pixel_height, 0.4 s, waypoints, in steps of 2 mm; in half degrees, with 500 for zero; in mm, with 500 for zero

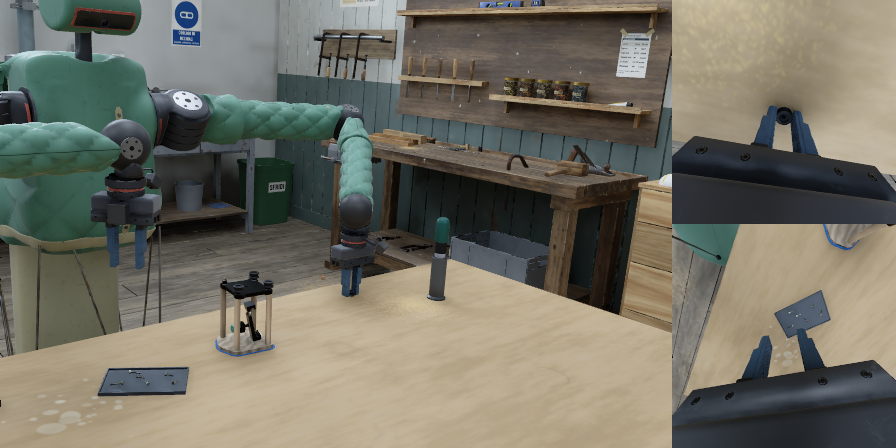R -356 372 1159, 0 100 0, 100 0 -9, 36. L 67 572 1627, -1 100 0, -77 -1 -64, 21. Camera 1344, 1 24 97, 100 -5 0

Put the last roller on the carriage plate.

R127264483500498500540 L350288388500500500479
